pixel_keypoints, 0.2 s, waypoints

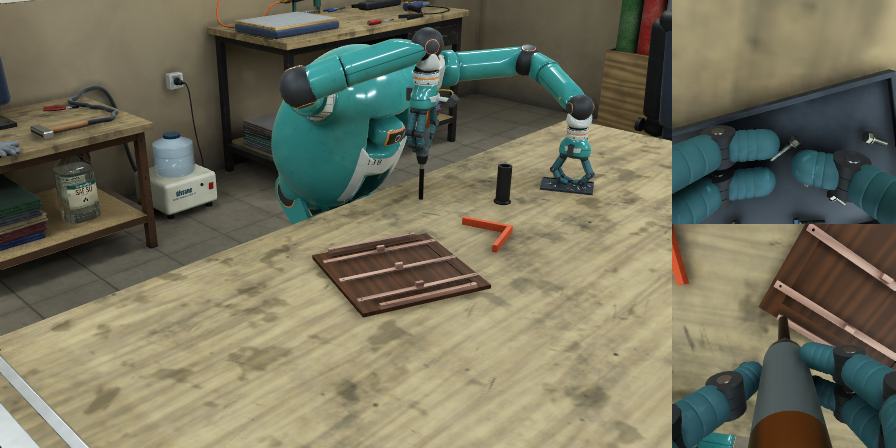R 206 -187 1768, 1 91 41, -55 35 -76, 21, tips 0 -20 145, 12 17 146, -12 19 146. L 694 -116 2222, 1 91 41, 79 25 -57, 7, tips 0 13 129, 12 -11 130, -12 -12 130. Base. Camera 813, -1 -91 -41

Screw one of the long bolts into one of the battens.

R588305500589378497583382503t500516494i500490496m500487495 L737378498738438497726435499t500501500i500499501m500499500 B500500500
